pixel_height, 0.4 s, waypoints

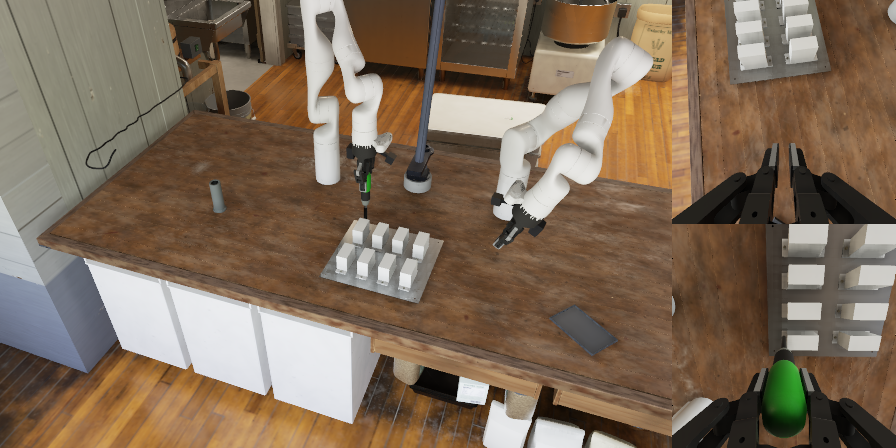R 62 985 1443, 1 100 -1, -38 0 -93, 34. L 419 990 1157, -36 91 22, 51 0 86, 11. Camera 1190, -2 62 78, 100 3 0

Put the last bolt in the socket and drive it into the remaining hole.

R364181204500500500490 L501239200
